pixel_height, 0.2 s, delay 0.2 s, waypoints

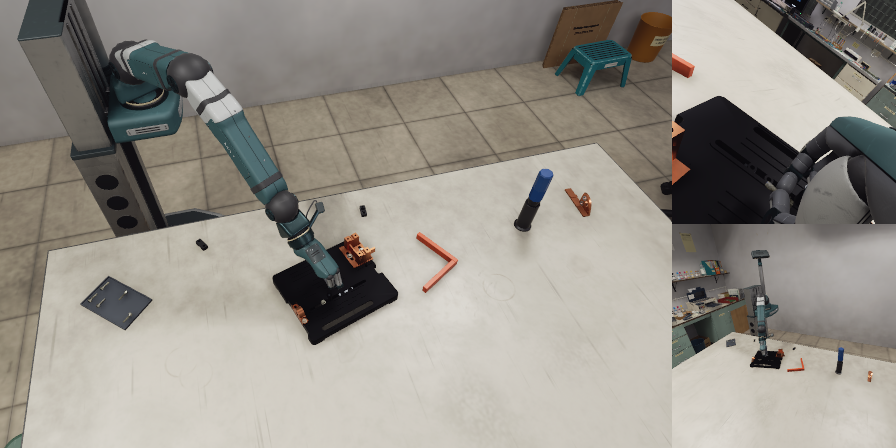R -5 1006 659, 21 98 1, 54 -11 -83, 0, tips 20 39 106, 19 53 108, 6 45 63. Base. Camera 1047, 0 76 65, 100 0 0

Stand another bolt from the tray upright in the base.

R354283035509507492501t501509495i502491494m500500500 B501500500
